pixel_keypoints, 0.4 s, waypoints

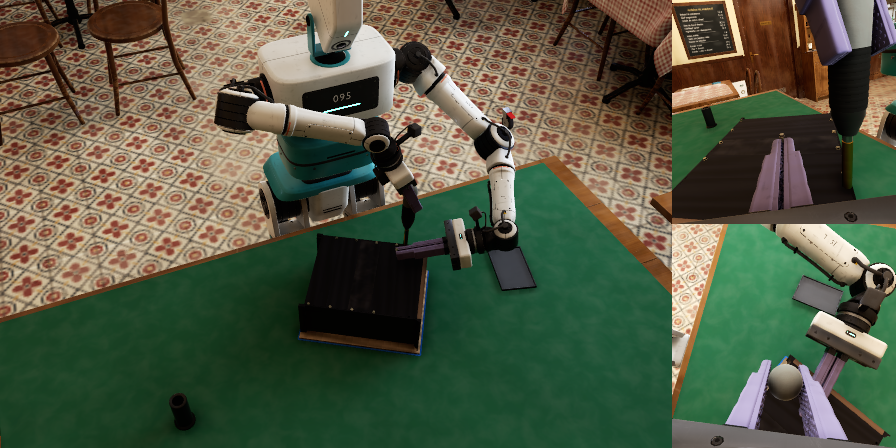R 188 -56 1633, 40 53 75, 37 66 -66, 33. L 163 73 1662, -98 17 14, -3 -71 71, 2. Base. Camera 2160, -2 -70 -71

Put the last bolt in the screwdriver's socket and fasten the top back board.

R559421499573461493577468506 L611530500563539498564545502 B500500500
